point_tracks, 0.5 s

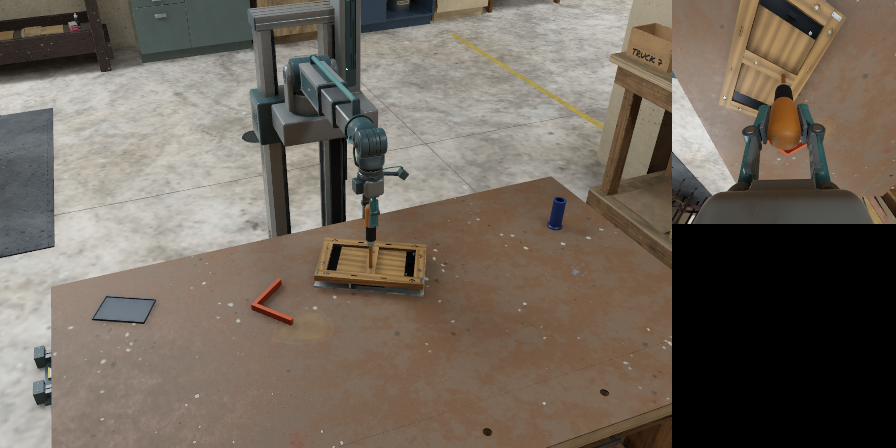R 94 -17 1784, 2 83 55, 35 51 -78, 34. Base. Camera 1209, -2 -83 -56
0: (369.5, 178.5, 1.718)
1: (365.3, 211.7, 1.806)
2: (373.1, 221.7, 1.763)
base: (0.000, 0.000, 0.000)

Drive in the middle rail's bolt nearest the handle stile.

0: (369.7, 178.6, 1.718)
1: (367.7, 214.9, 1.792)
2: (370.5, 218.6, 1.776)
